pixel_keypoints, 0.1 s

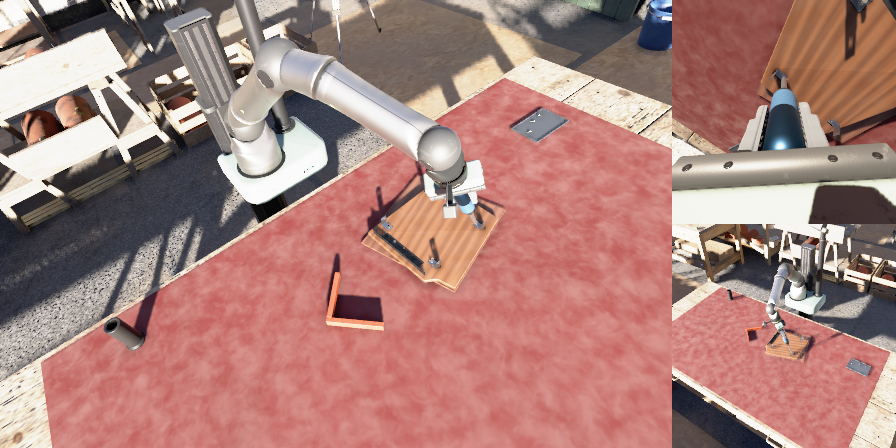R 286 -54 824, 48 35 80, -88 20 44, 32. Base. Camera 808, -15 -62 -77

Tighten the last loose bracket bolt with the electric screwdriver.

R612415472630452484620455468 B500500500
